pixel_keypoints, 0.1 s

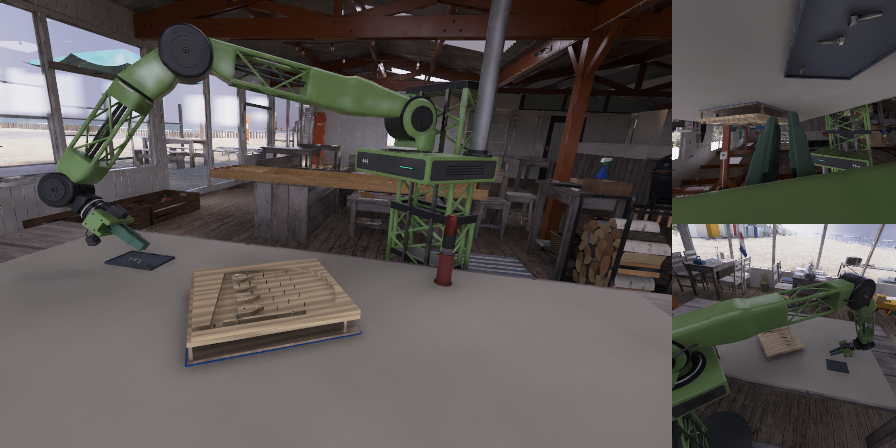R -495 64 867, 78 62 9, -5 -8 100, 12. Base. Camera 379, 5 -96 -26

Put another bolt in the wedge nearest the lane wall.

R270497522303539517310535516 B500500500
